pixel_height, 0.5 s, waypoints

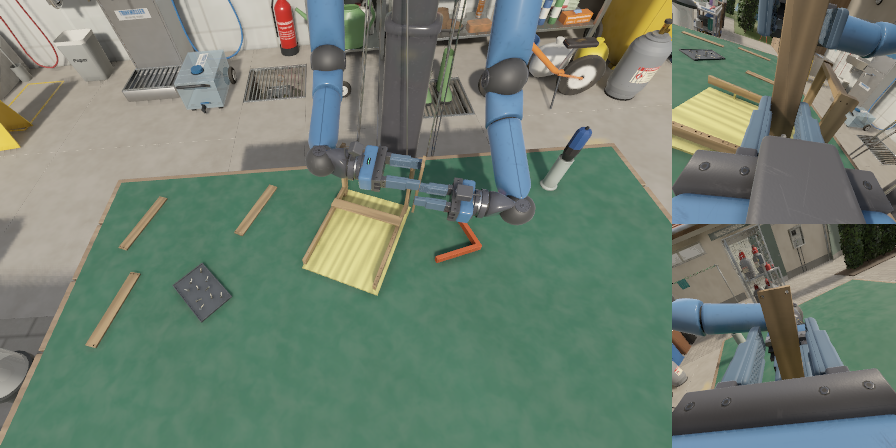R 145 550 519, 97 0 -25, -25 18 -95, 46. L 168 632 528, -97 0 26, 25 -17 95, 29. Base. Camera 802, -5 81 58, 100 6 0

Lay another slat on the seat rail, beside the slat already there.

R417173253499501500454 L419193171500500500471 B500500500
